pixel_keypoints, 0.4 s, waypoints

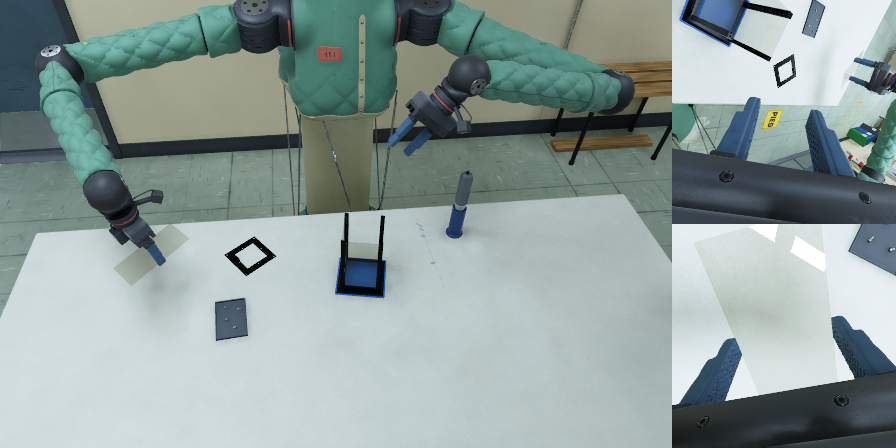R -454 65 1270, 18 65 74, 72 43 -55, 85. L 151 -181 1199, -64 65 41, -72 -33 -61, 44. Base. Camera 1114, -1 -70 -72

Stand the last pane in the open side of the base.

R340466489361497491377525488 L602324500555373500573390500 B500500500
